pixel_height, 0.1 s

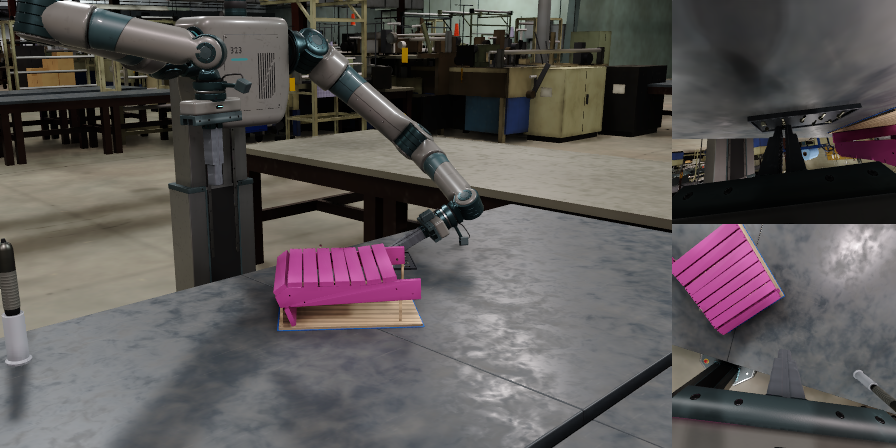R -256 270 1463, 0 100 0, -61 0 -79, 0. L 144 563 1900, -86 50 -12, 14 0 -99, 6. Base. Camera 582, 0 24 97, 100 1 0

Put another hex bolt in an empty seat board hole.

R214178313500500500501 L389251021500500500494 B500500500
